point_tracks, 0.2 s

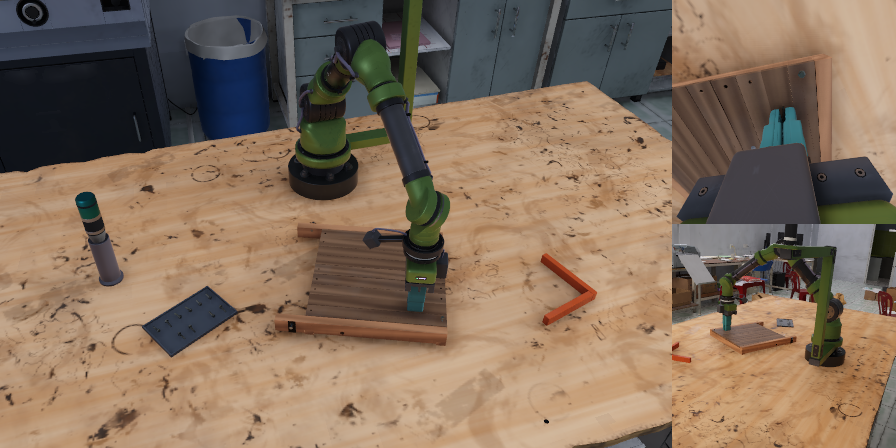R 146 143 1101, 0 77 63, -10 63 -77, 6. Camera 857, 0 -77 -64
0: (420.7, 252.3, 1.024)
1: (414.5, 295.8, 1.111)
2: (414.4, 306.1, 1.091)

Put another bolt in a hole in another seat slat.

0: (420.6, 253.2, 1.026)
1: (414.3, 293.5, 1.118)
2: (414.3, 309.9, 1.086)
